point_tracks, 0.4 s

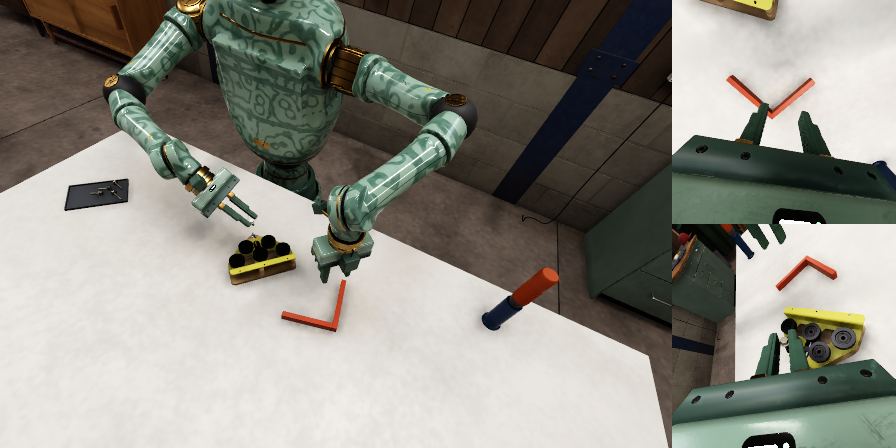R -209 -13 748, 72 62 31, -53 78 -32, 14. L -1 108 676, -14 64 75, 91 -21 35, 43. Base. Camera 711, 14 -64 -75
0: (205.7, 185.1, 0.710)
1: (252.5, 212.4, 0.753)
2: (243.8, 223.2, 0.743)
10: (343.5, 239.2, 0.586)
11: (347.5, 268.7, 0.687)
12: (321.1, 276.4, 0.665)
base: (0.000, 0.000, 0.000)

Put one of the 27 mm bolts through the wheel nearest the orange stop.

0: (230.4, 196.4, 0.726)
1: (274.5, 223.7, 0.759)
2: (270.3, 229.8, 0.748)
10: (343.6, 239.1, 0.586)
11: (347.5, 268.6, 0.687)
12: (321.1, 276.3, 0.665)
